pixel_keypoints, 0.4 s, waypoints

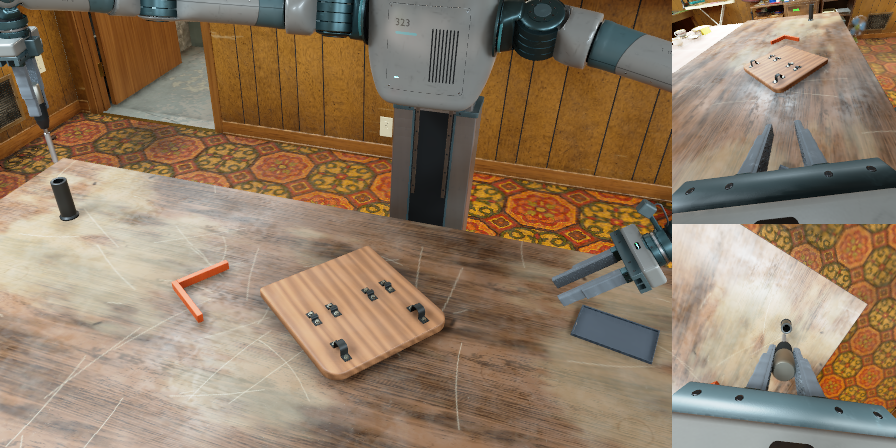R -683 -268 1375, 3 83 56, -1 -56 83, 31. L 433 125 1141, -79 46 40, 8 -58 81, 40. Base. Camera 857, -1 -82 -57

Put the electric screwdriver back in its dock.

R184253508197334511204323505 L786555500721581500728612500 B500500500
